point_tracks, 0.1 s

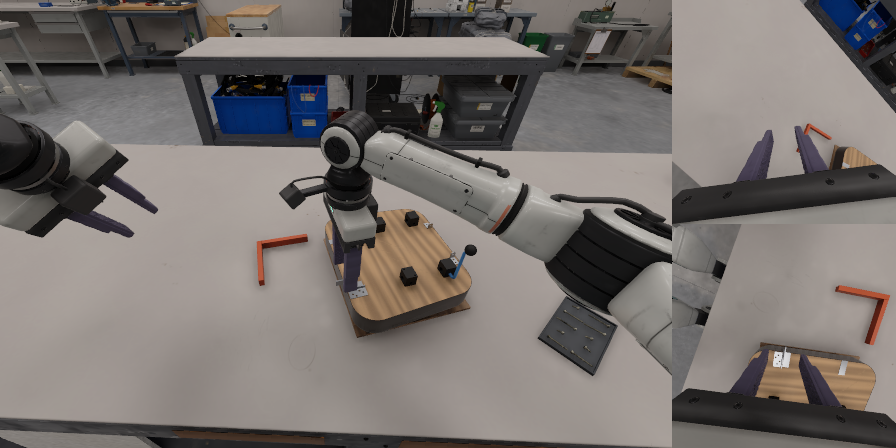R 17 87 551, 0 76 65, -26 -63 73, 56. L -322 -11 476, -3 30 95, 61 -75 25, 40. Base. Camera 559, 0 -76 -66
0: (345.8, 220.7, 0.472)
1: (350.1, 286.1, 0.523)
2: (338.4, 255.4, 0.578)
10: (73.7, 185.3, 0.362)
11: (148.8, 202.7, 0.484)
12: (119.8, 230.7, 0.469)
base: (0.000, 0.000, 0.000)

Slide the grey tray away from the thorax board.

0: (345.8, 219.7, 0.471)
1: (350.1, 285.4, 0.521)
2: (338.4, 254.7, 0.577)
